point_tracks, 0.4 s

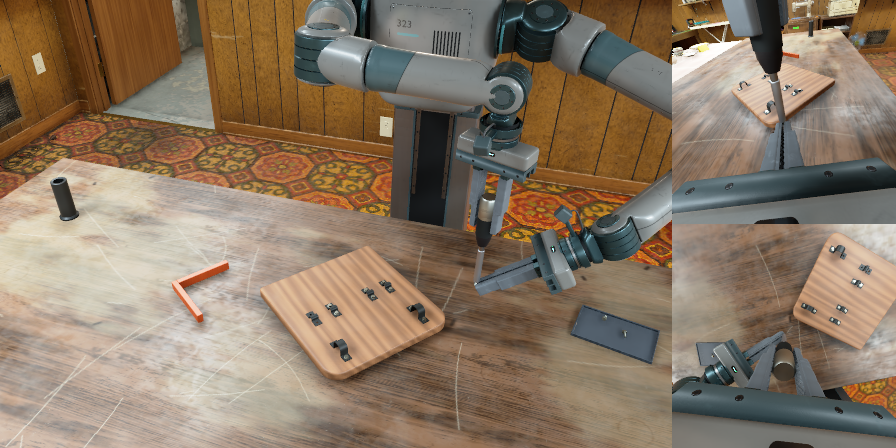R 274 -3 1098, 1 82 57, -76 -37 54, 31. L 290 123 1185, -85 39 36, 8 -57 82, 3. Base. Camera 857, -1 -82 -57
0: (493.6, 163.8, 1.029)
1: (497.3, 226.3, 1.084)
2: (472.3, 216.1, 1.112)
10: (540.4, 263.3, 1.142)
11: (480.7, 281.4, 1.194)
12: (482.0, 289.0, 1.176)
base: (0.000, 0.000, 0.000)

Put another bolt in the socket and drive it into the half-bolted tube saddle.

0: (493.7, 163.7, 1.029)
1: (494.9, 225.2, 1.087)
2: (474.5, 216.8, 1.110)
10: (540.8, 263.5, 1.142)
11: (480.9, 280.6, 1.197)
12: (482.5, 290.2, 1.173)
